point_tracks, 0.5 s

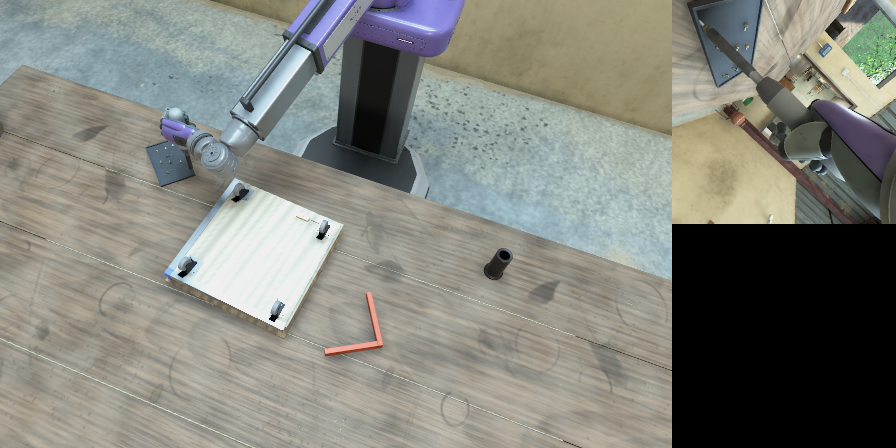R -391 -282 1265, -10 -83 55, -99 15 4, 0, tips 35 65 102, 18 32 74, 6 29 74, -8 26 69, -19 27 71. Base. Camera 1107, 5 -53 -85
0: (176.6, 146.5, 1.198)
1: (183.8, 110.5, 1.264)
2: (176.1, 111.8, 1.265)
3: (0.035, 0.065, 0.102)
4: (0.018, 0.032, 0.074)
5: (0.006, 0.029, 0.074)
6: (-0.008, 0.026, 0.069)
7: (-0.019, 0.027, 0.071)
base: (0.000, 0.000, 0.000)

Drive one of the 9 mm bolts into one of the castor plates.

0: (183.4, 144.6, 1.198)
1: (175.7, 110.2, 1.260)
2: (168.1, 113.2, 1.257)
3: (0.033, 0.068, 0.101)
4: (0.019, 0.032, 0.073)
5: (0.005, 0.029, 0.074)
6: (-0.009, 0.029, 0.053)
7: (-0.017, 0.027, 0.050)
